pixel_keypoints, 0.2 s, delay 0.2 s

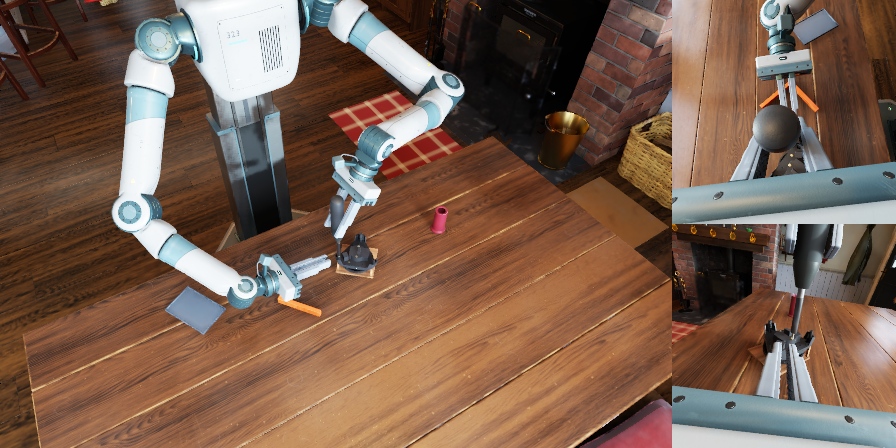R -33 108 1401, 81 -26 53, 56 62 -55, 9. L -3 10 1301, -39 79 47, -57 -61 55, 37. Base. Camera 1220, -2 -66 -75

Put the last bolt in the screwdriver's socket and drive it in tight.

R452574500484548502491561498 L542452521521503512525509528 B500500500
